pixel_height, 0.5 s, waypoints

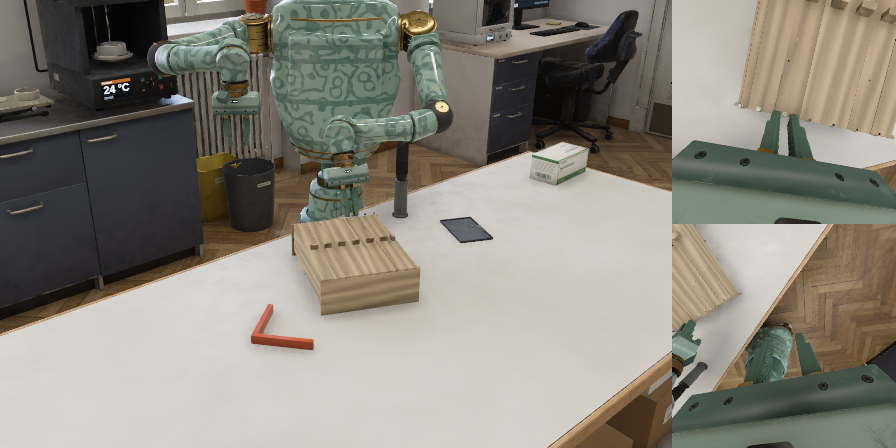R -249 542 1720, 0 100 0, -100 0 -1, 32. L 37 733 1703, 13 93 -35, -96 4 -26, 12. Base. Camera 834, 0 41 91, 100 0 0

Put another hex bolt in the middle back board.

R237140292 L360197137508493507504 B500500500
